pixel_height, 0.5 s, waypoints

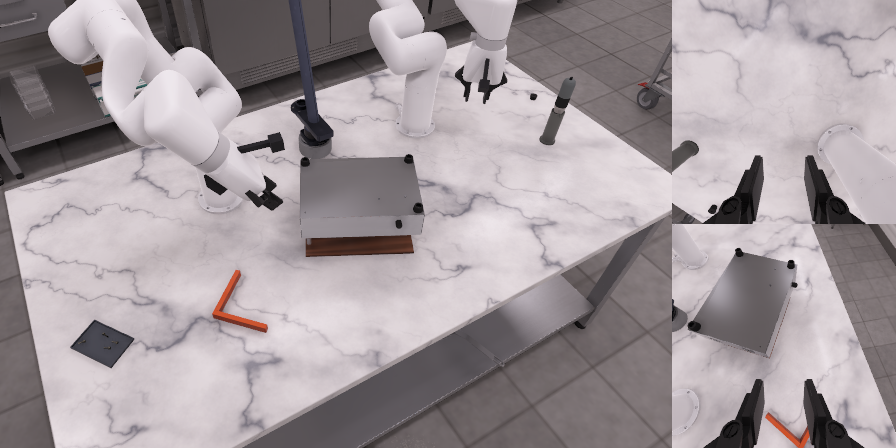R -138 740 739, 53 82 19, 33 0 -94, 40. L 393 845 1234, -2 100 0, -98 -2 19, 42. Camera 1049, 0 75 66, 100 0 0

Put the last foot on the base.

R266191309500500500500 L514082150501481499500
